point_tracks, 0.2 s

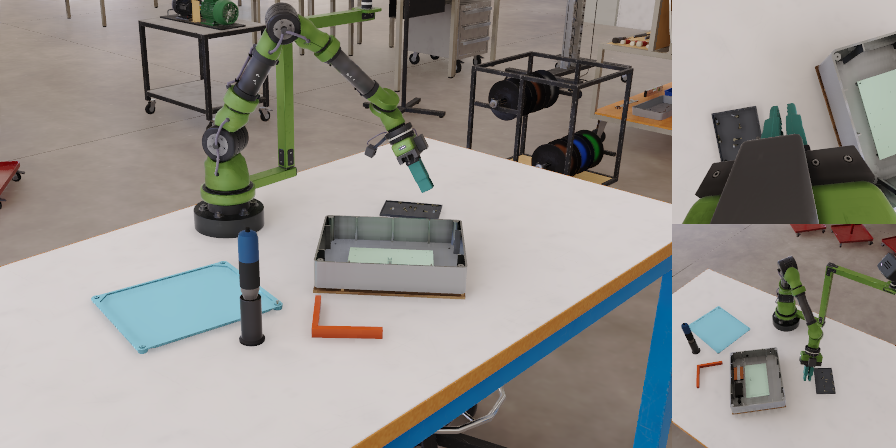R 214 -92 1999, 46 88 10, -23 22 -95, 11. Camera 803, 0 -92 -39
0: (402.2, 139.3, 1.987)
1: (425.8, 183.2, 2.014)
2: (424.1, 185.6, 1.984)

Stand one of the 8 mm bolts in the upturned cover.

0: (398.5, 134.8, 2.030)
1: (426.4, 174.1, 2.062)
2: (424.8, 177.5, 2.033)
